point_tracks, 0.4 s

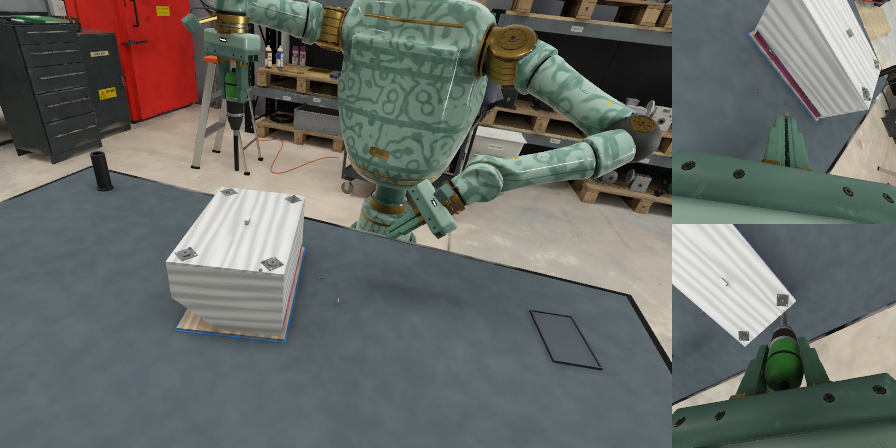R -218 -277 800, -10 86 51, -85 -34 40, 34. L 120 19 793, -81 52 28, -36 -81 45, 2. Base. Camera 574, 10 -86 -51
0: (230.9, 31.1, 0.739)
1: (242.6, 96.3, 0.789)
2: (223.9, 91.2, 0.811)
10: (441.7, 201.7, 0.759)
11: (389.2, 227.6, 0.798)
12: (393.6, 236.0, 0.788)
base: (0.000, 0.000, 0.000)

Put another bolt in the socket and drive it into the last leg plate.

0: (231.0, 30.6, 0.739)
1: (241.0, 95.3, 0.790)
2: (225.5, 91.2, 0.809)
10: (407.0, 193.7, 0.786)
11: (355.9, 217.4, 0.816)
12: (358.4, 223.8, 0.802)
